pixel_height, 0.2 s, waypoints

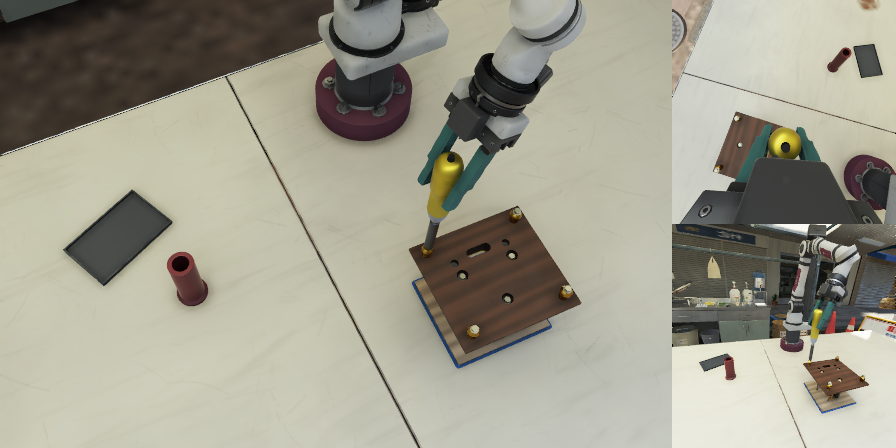R 123 716 455, -33 92 -23, -59 -1 81, 34. Camera 1005, 0 87 49, 100 0 0

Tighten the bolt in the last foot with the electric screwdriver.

R439188286500500500466
